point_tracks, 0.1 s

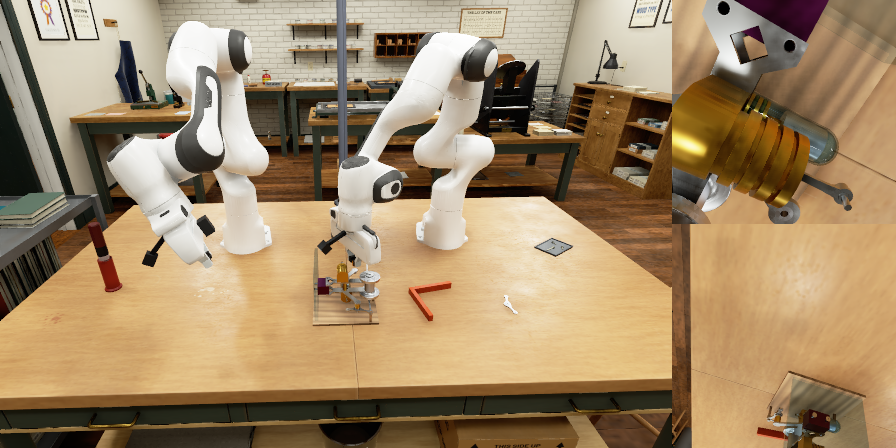R -288 76 855, 46 80 40, -33 -27 91, 30. L 51 99 1067, 1 90 44, -50 -38 78, 13. Camera 674, -1 -90 -43
0: (171.8, 213.7, 0.807)
1: (205.7, 261.2, 0.832)
2: (205.3, 253.3, 0.877)
10: (353.9, 219.6, 1.014)
11: (350.3, 256.0, 1.080)
12: (356.7, 261.3, 1.054)

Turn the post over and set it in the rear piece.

0: (169.7, 213.1, 0.801)
1: (195.6, 264.9, 0.829)
2: (195.0, 255.9, 0.874)
10: (354.0, 219.6, 1.014)
11: (351.6, 256.9, 1.075)
12: (355.5, 260.2, 1.059)
